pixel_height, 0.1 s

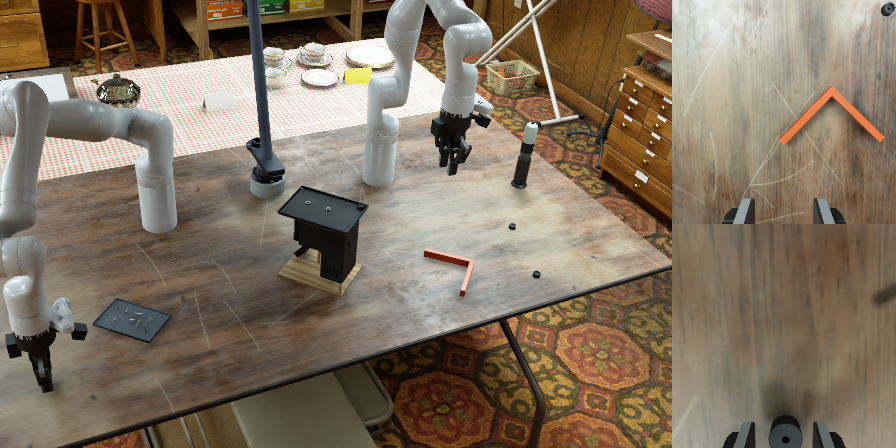R -534 1178 1067, 0 100 0, 38 0 -93, 34. L 318 930 1568, 0 100 0, 41 0 -91, 34. Camera 1211, 3 58 81, 100 -5 0

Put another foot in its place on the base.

R044375033500500500466 L447161281500500500500
